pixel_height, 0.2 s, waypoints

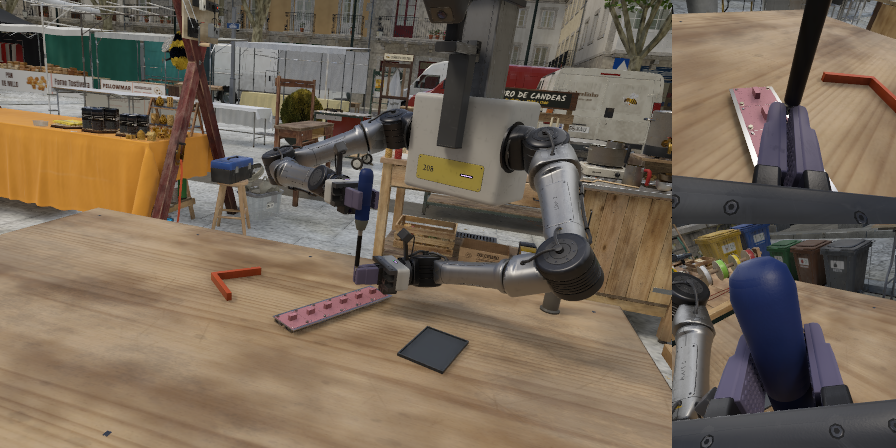R 84 230 992, 49 -2 -87, -87 0 -49, 31. L 89 409 1002, -94 1 -33, -33 0 94, 3. Base. Camera 501, 2 28 96, 100 -9 0

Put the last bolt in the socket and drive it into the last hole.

R364199271500500500469 L358274094500500500503 B500500499
